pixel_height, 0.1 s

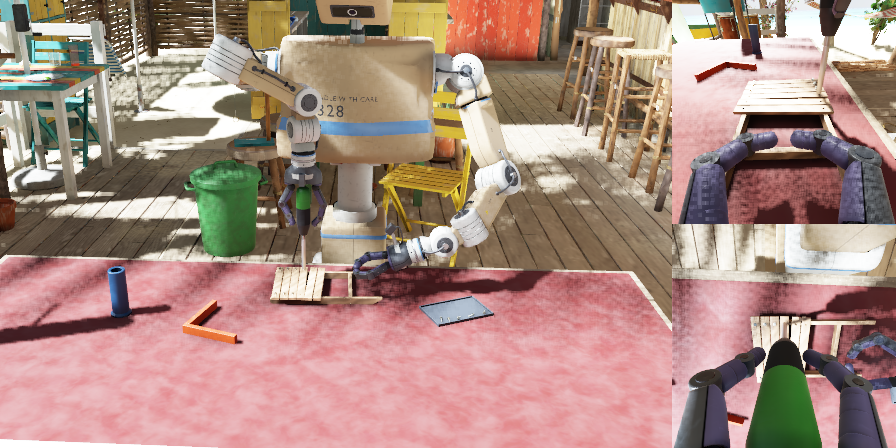R -79 667 1684, -1 100 -1, 100 1 -5, 40, tips 0 -28 146, 0 28 147. L 45 774 1614, -94 34 0, 0 0 100, 12, tips 0 14 130, 0 -14 131. Base. Camera 828, 0 37 93, 100 0 0

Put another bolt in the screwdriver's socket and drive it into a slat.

R302220160500500500500t500500500i500500500 L352270054500500500499t500500500i500500500 B500500500
